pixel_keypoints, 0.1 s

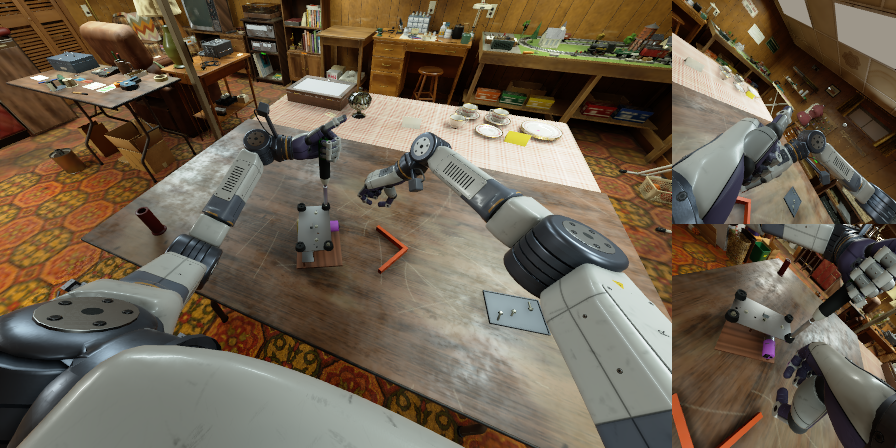R 118 -56 704, 0 65 76, -95 -23 20, 7, tips 17 32 106, 18 63 108, 7 44 74, -10 40 66, -21 39 59. L 21 -180 576, 80 48 -37, -61 63 -49, 0, tips 65 -95 79, 22 -35 62, 5 -31 63, -11 -29 62, -28 -40 72. Base. Head 22 49. Camera 653, 0 -65 -76

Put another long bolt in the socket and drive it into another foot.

R543423500543473499532470501t500500500i500500500m500500500r500499500l501500500 L470366499504393500509387500t499499500i500497497m500495494r500496495l500500498 E499500
